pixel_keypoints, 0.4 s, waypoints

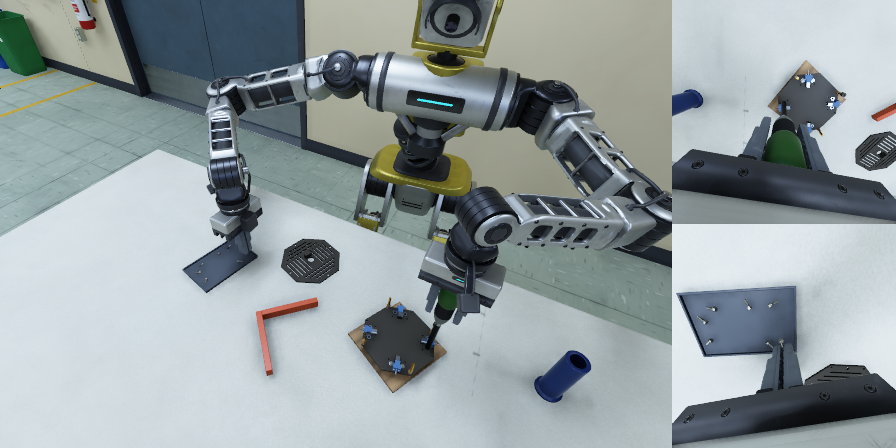R -217 55 840, 1 76 65, 51 -57 65, 2. L 183 145 591, -5 74 67, -88 -35 33, 36. Base. Camera 658, 4 -73 -68

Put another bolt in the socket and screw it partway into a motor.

R417484466430554450433542463 L627556500594618497620635503 B500500500
